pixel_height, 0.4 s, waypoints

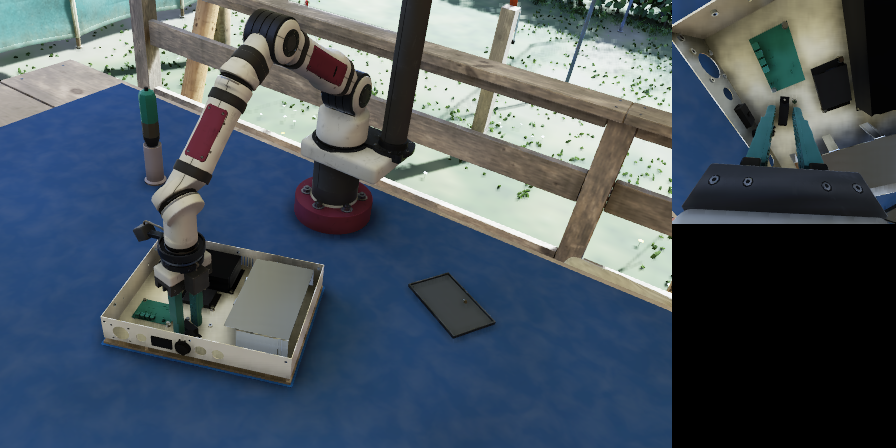R -175 740 714, 1 100 0, 63 -1 78, 25. Camera 768, 6 58 81, 100 -9 0

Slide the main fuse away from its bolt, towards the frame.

R187323028500500500488
